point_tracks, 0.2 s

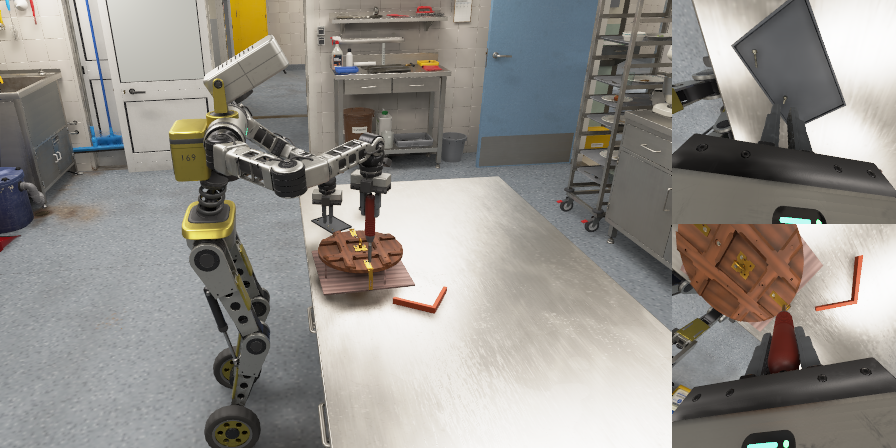R 103 -36 1643, 1 91 42, 92 16 -37, 31. L -32 -16 2143, 1 91 42, 99 4 -13, 12. Base. Camera 926, -1 -91 -42
0: (369.9, 173.0, 1.592)
1: (361.5, 209.6, 1.653)
2: (377.4, 212.1, 1.634)
10: (326.2, 190.4, 2.092)
11: (330.9, 219.2, 2.141)
12: (322.9, 218.8, 2.145)
base: (0.000, 0.000, 0.000)

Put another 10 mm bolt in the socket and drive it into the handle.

0: (369.6, 173.3, 1.593)
1: (365.9, 210.7, 1.647)
2: (372.2, 211.7, 1.640)
10: (326.0, 190.3, 2.093)
11: (330.7, 219.2, 2.141)
12: (322.7, 218.8, 2.145)
